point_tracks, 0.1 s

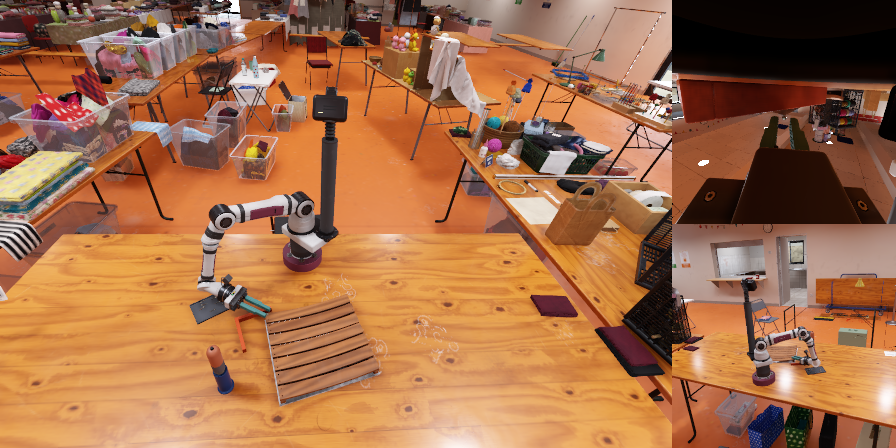R -248 306 1084, 91 37 -18, 38 -60 71, 16. Camera 979, 5 -78 -62
0: (234.6, 296.4, 1.106)
1: (261.1, 314.6, 1.071)
2: (266.7, 306.4, 1.097)

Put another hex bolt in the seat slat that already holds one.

0: (233.2, 295.1, 1.104)
1: (259.7, 313.3, 1.070)
2: (265.3, 305.1, 1.095)
